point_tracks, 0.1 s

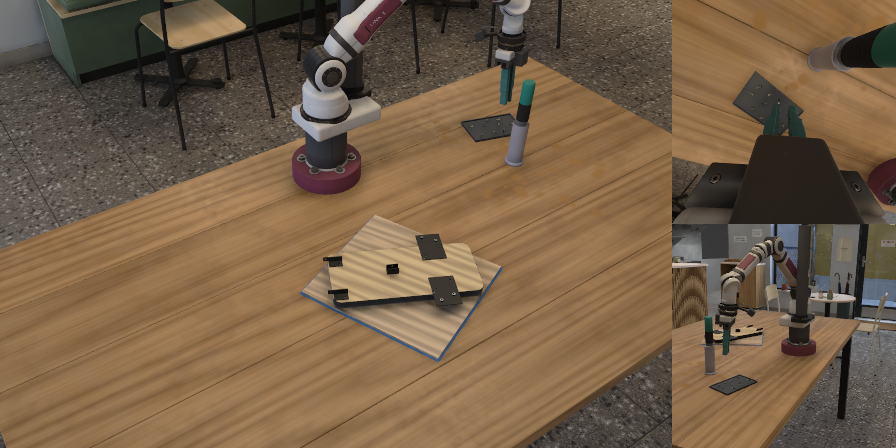R 431 -320 1783, 6 80 59, -63 49 -61, 11. Camera 1045, 0 -76 -65
0: (509.2, 52.2, 1.712)
1: (507.8, 94.7, 1.793)
2: (501.9, 99.3, 1.774)

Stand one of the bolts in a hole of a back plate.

0: (504.4, 66.9, 1.745)
1: (503.5, 107.5, 1.827)
2: (497.6, 112.4, 1.808)
